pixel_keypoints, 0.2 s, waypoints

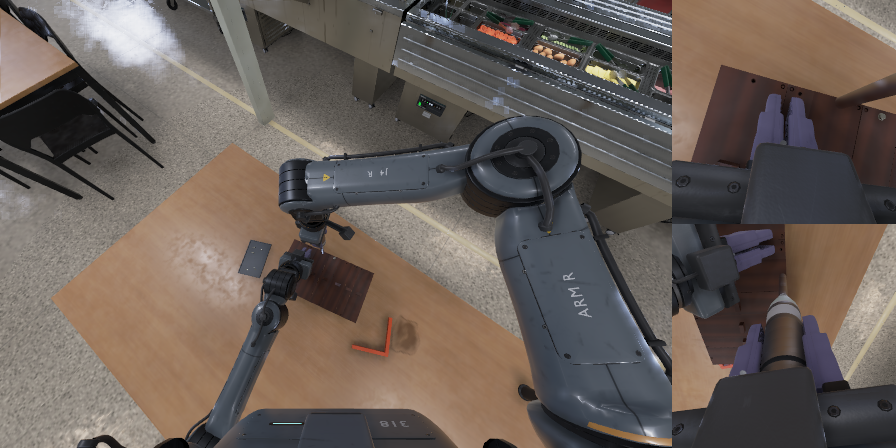R -47 38 644, 4 39 92, 27 -89 37, 34. L -104 101 783, 20 -27 94, 95 28 -12, 8. Base. Head 0 68. Camera 937, 0 -38 -93

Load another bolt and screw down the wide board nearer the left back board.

R477493504482523513483514494 L457565503474543502465539504
